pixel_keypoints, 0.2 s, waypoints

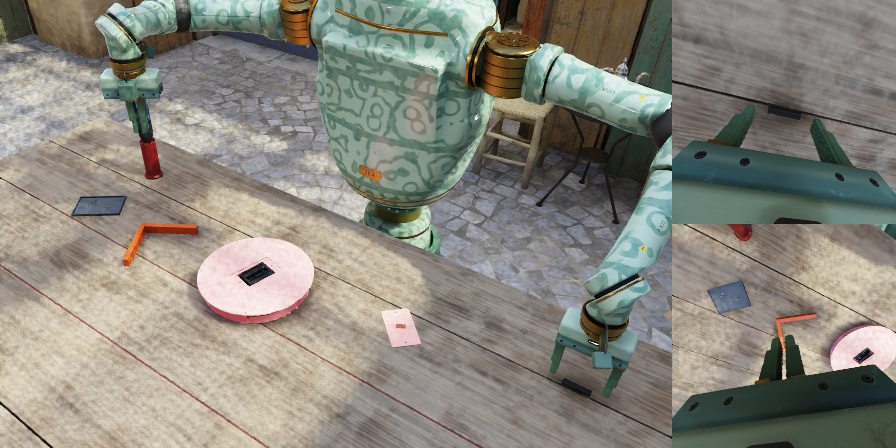R -417 -208 1253, -1 81 59, 100 -2 4, 7. L 420 262 1005, -1 81 59, -83 -33 44, 78. Base. Camera 836, 1 -80 -60

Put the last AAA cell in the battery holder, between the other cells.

R294273500297353500313353500 L758664490715711499770747501 B500500500
